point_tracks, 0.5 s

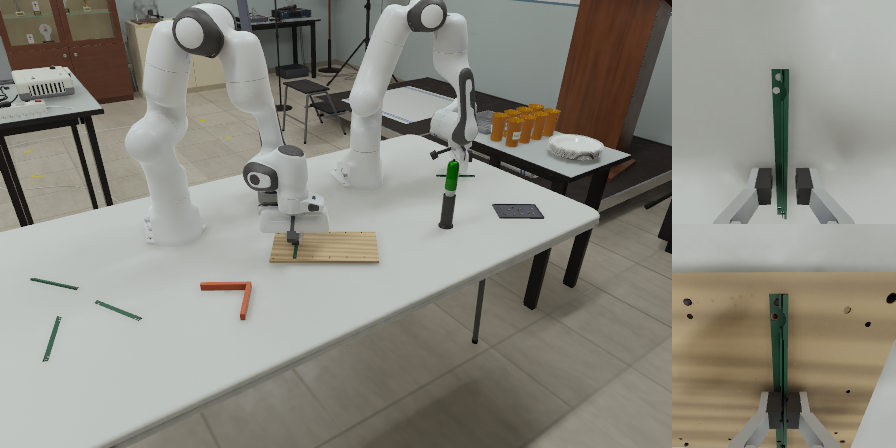R -120 49 1452, 1 88 48, -100 0 1, 4. L 468 -206 1917, -1 87 50, 2 -50 87, 18. Camera 786, 0 -87 -49
0: (292.6, 203.1, 1.395)
1: (298.5, 239.5, 1.452)
2: (290.6, 239.5, 1.452)
10: (459.0, 141.0, 1.858)
11: (454.1, 168.3, 1.933)
12: (455.9, 172.2, 1.901)

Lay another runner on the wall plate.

0: (292.6, 203.3, 1.395)
1: (298.6, 239.7, 1.452)
2: (290.6, 239.8, 1.453)
10: (458.8, 142.9, 1.861)
11: (454.0, 170.3, 1.935)
12: (455.6, 173.7, 1.907)
